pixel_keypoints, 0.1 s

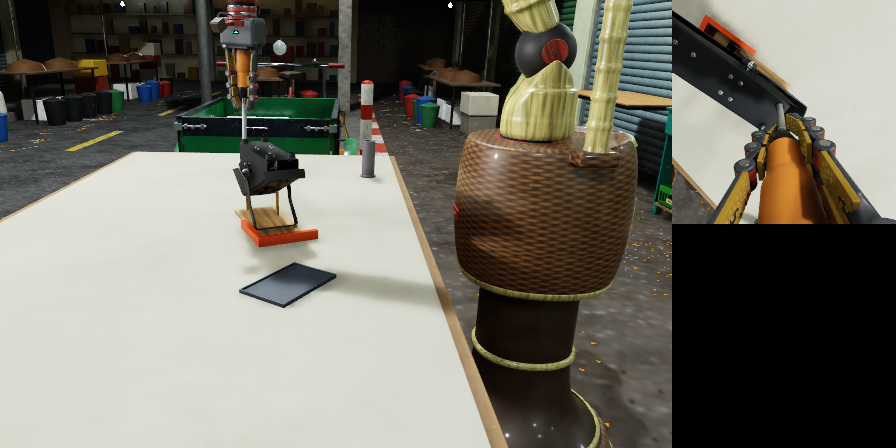R -210 -282 1265, -3 93 36, -89 -19 41, 25. Base. Camera 400, 1 -95 -31

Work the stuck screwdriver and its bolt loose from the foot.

R407233501413316502403314496 B500500500
